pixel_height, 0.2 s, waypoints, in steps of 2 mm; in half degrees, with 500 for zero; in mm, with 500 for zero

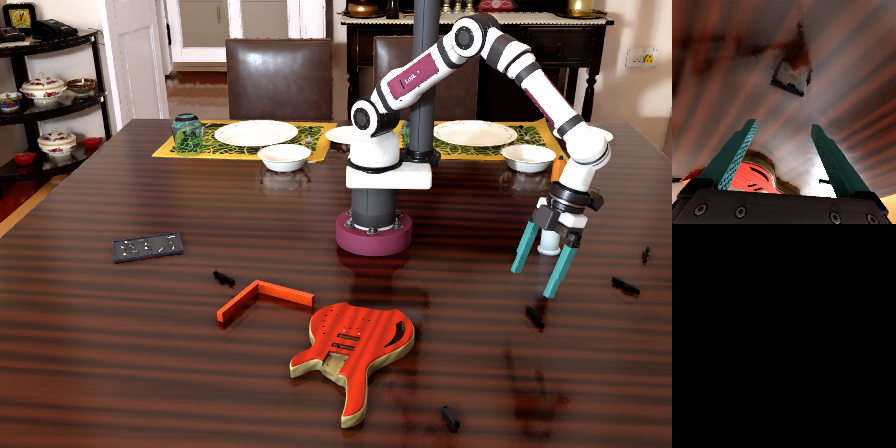R 343 613 1080, -28 96 -7, 46 7 -88, 74. Camera 1467, 0 42 91, 100 1 0

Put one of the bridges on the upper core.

R537287414495516502500
